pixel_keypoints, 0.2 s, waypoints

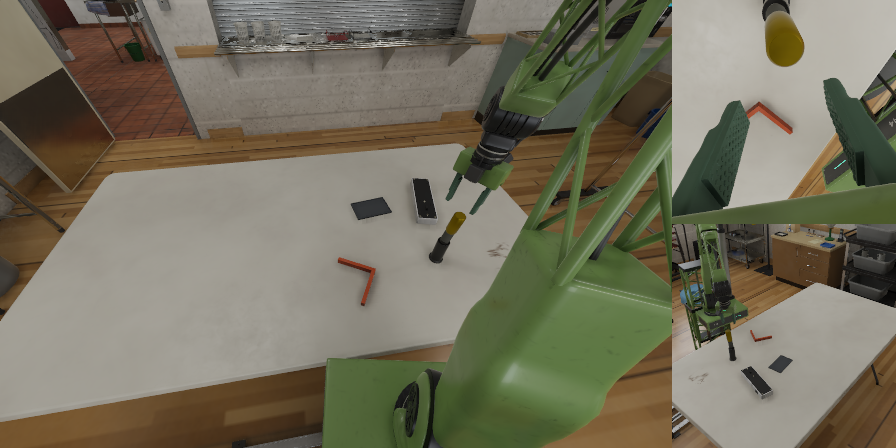R 336 -52 682, -10 72 68, 67 56 -49, 60. Base. Head 2 48. Camera 747, 0 -67 -74

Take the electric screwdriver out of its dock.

R645411501610458501637482501 B500500500
